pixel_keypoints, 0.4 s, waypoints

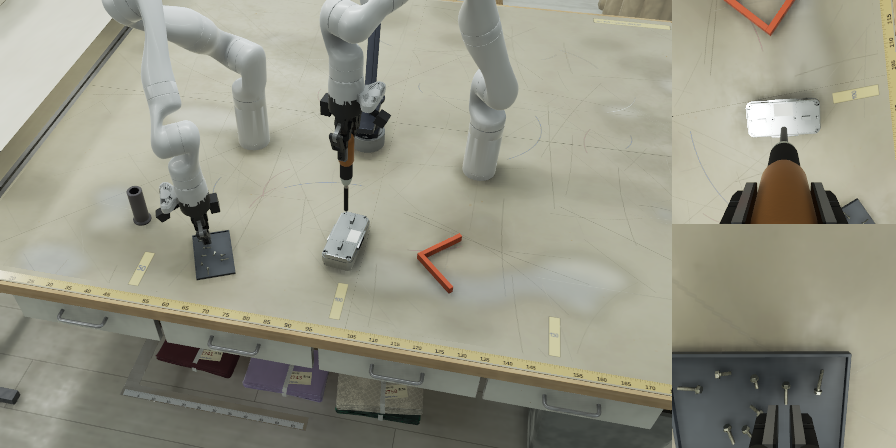R -325 27 1743, 7 68 73, -21 -71 68, 8. L 23 -172 1550, 1 70 72, -39 66 -64, 36. Camera 1328, -1 -69 -72

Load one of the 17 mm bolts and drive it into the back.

R362473509373530507372515510 L509315499507386507511378492
